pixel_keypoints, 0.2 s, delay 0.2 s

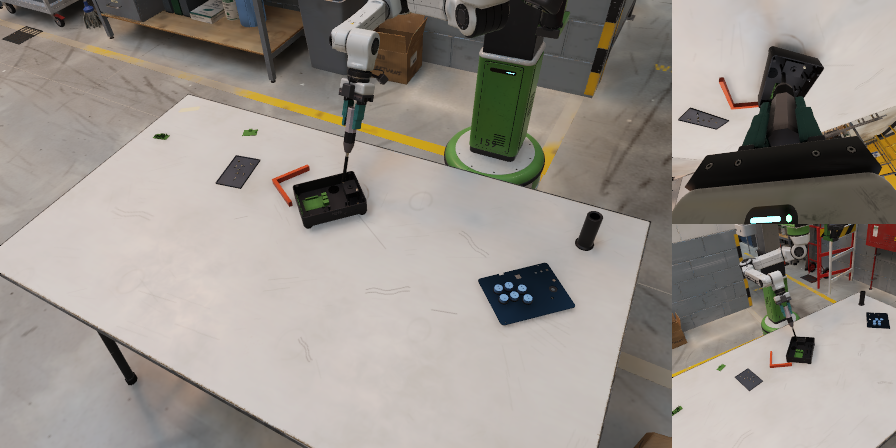R 46 -296 1538, -14 91 40, 68 38 -62, 33. Base. Camera 1897, -9 -68 -73

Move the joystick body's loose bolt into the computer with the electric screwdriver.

R521283498512344491518346505 B500500500
